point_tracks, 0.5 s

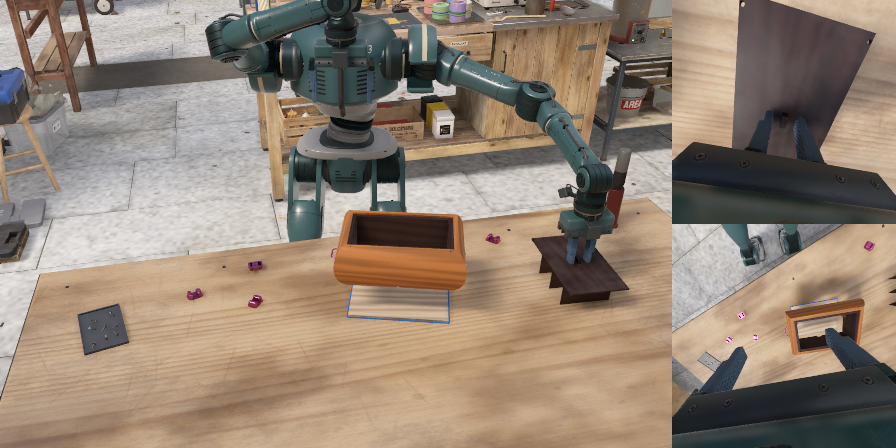R 14 -283 1476, 2 85 53, 100 2 -7, 110. L 573 78 1572, 3 85 53, 99 -9 10, 30. Base. Camera 994, -3 -85 -53
0: (340.1, 41.2, 1.413)
1: (312.0, 95.0, 1.481)
2: (370.6, 95.2, 1.471)
10: (586.8, 212.4, 1.508)
11: (588.1, 255.1, 1.574)
12: (567.9, 257.1, 1.569)
base: (0.000, 0.000, 0.000)

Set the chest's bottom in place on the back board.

0: (340.1, 41.4, 1.413)
1: (311.9, 95.2, 1.481)
2: (370.5, 95.4, 1.471)
10: (586.4, 213.1, 1.510)
11: (581.8, 256.4, 1.574)
12: (573.7, 257.2, 1.572)
